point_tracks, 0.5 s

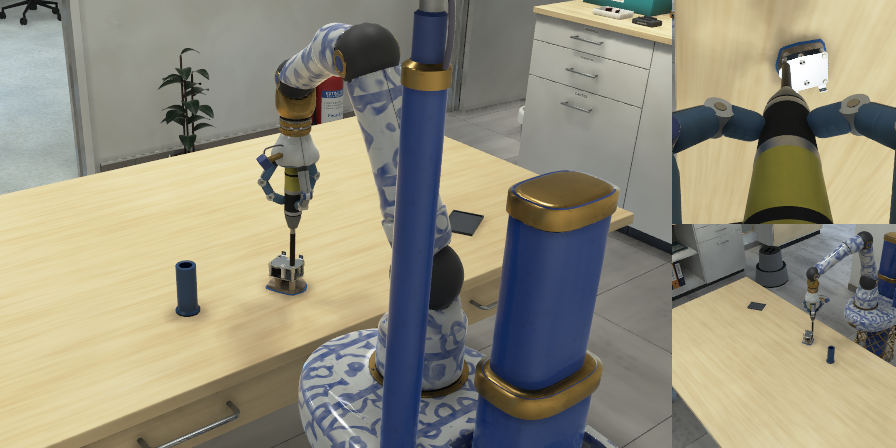R -80 -38 1660, -3 90 43, -39 -40 82, 29, tips 0 -22 132, 22 12 132, -17 10 132. Base. Camera 884, 3 -90 -43
0: (294.3, 145.2, 1.609)
1: (298.4, 208.5, 1.640)
2: (289.5, 198.8, 1.680)
3: (0.000, -0.022, 0.132)
4: (0.022, 0.012, 0.132)
5: (-0.017, 0.010, 0.132)
base: (0.000, 0.000, 0.000)

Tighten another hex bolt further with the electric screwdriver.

0: (294.9, 147.3, 1.610)
1: (297.6, 209.0, 1.647)
2: (291.3, 202.1, 1.675)
3: (0.000, -0.008, 0.123)
4: (0.001, 0.001, 0.118)
5: (0.004, -0.001, 0.115)
